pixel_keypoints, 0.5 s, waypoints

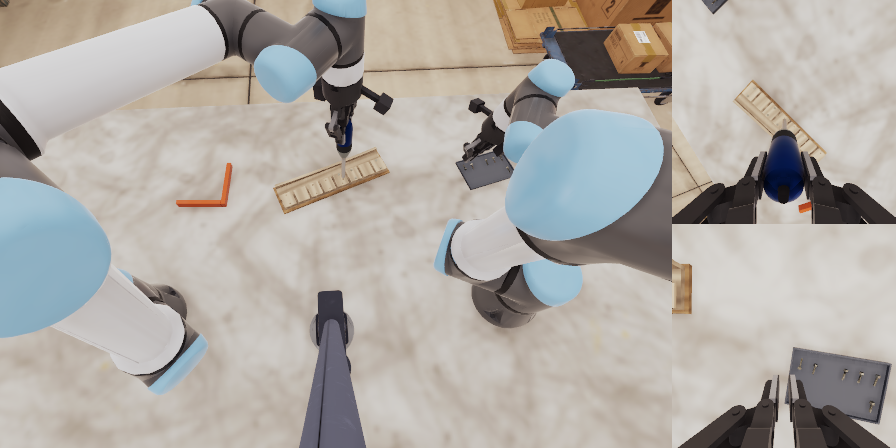R 357 -184 906, -17 32 93, 89 -36 29, 10. L 16 -206 742, 4 42 91, -35 86 -38, 36. Camera 841, 0 -41 -91

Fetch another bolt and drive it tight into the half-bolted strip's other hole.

R658364563634408556644405549 L505300517503375518510351513
